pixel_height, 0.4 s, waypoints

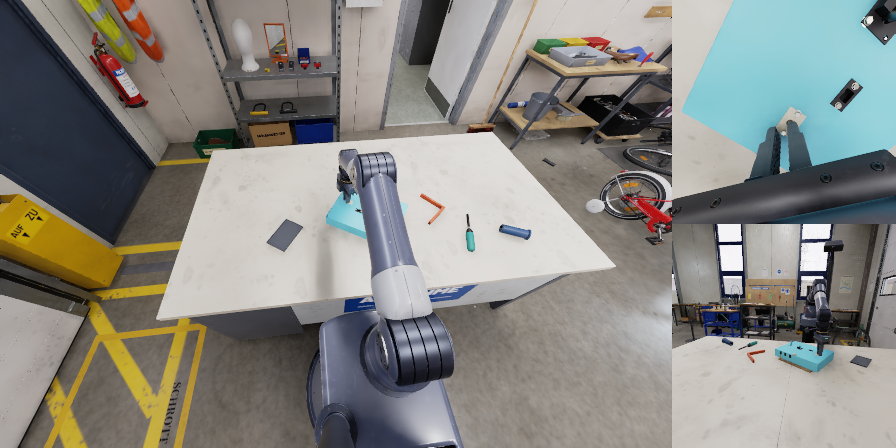R 49 763 694, 0 100 -1, 44 -1 -90, 12. Base. Head -6 54. Camera 842, 0 81 59, 100 0 0

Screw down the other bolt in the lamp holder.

R346198081500455500500
